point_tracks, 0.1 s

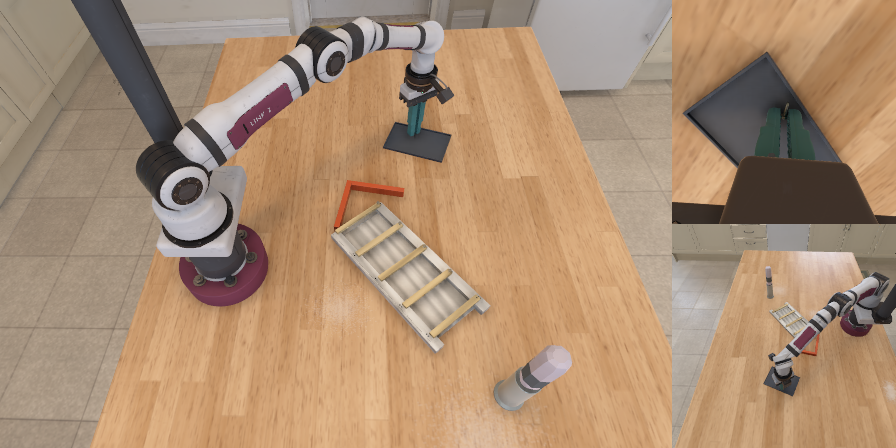R 196 -238 1019, 6 57 82, 88 -42 22, 6. Camera 1489, -6 -57 -82
0: (418.1, 88.2, 0.920)
1: (408.6, 130.3, 1.016)
2: (417.3, 126.5, 1.022)

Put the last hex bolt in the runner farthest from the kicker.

0: (418.2, 88.1, 0.920)
1: (409.7, 129.7, 1.017)
2: (416.4, 126.8, 1.021)
